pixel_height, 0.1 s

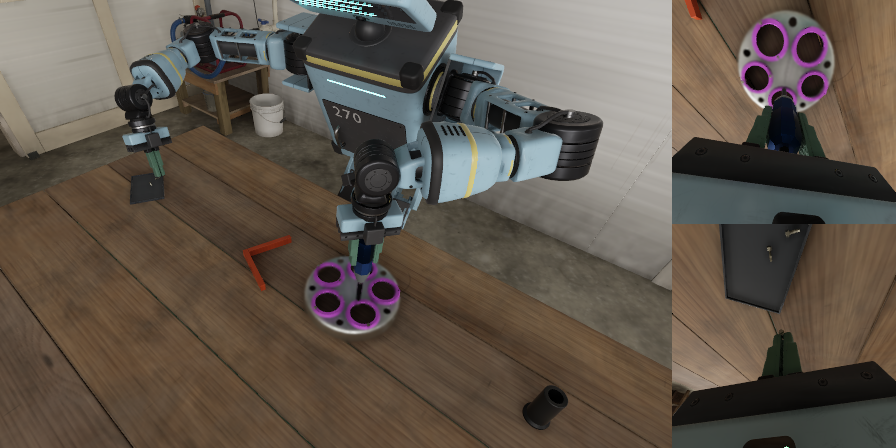R -496 627 910, 17 94 -30, 63 13 76, 2. L 77 530 499, 0 100 0, 98 0 19, 33. Base. Camera 713, 3 67 75, 100 -4 0

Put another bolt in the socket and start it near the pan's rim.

R164172107492460509498 L363257180500500500467 B500500500
